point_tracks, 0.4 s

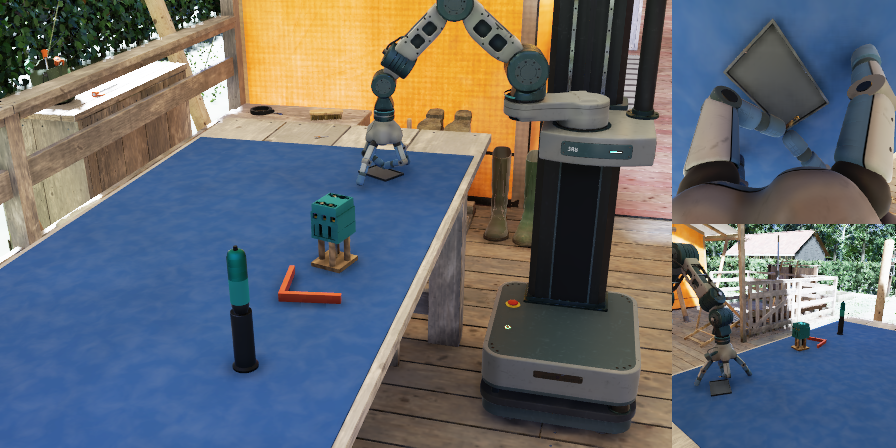R 140 -151 2356, 3 92 40, 75 25 -61, 3, tips 0 -11 127, 108 0 150, 0 12 127, -108 0 150. Base. Camera 823, -3 -92 -40
0: (383.1, 131.3, 2.308)
1: (380.0, 170.2, 2.363)
2: (386.4, 171.9, 2.349)
3: (0.000, -0.011, 0.127)
4: (0.108, 0.000, 0.150)
5: (0.000, 0.012, 0.127)
6: (-0.108, 0.000, 0.150)
base: (0.000, 0.000, 0.000)

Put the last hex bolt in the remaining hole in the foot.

0: (382.3, 122.7, 2.297)
1: (379.7, 162.1, 2.352)
2: (385.2, 163.6, 2.339)
3: (0.000, -0.008, 0.125)
4: (0.098, 0.000, 0.155)
5: (0.000, 0.007, 0.123)
6: (-0.098, 0.000, 0.156)
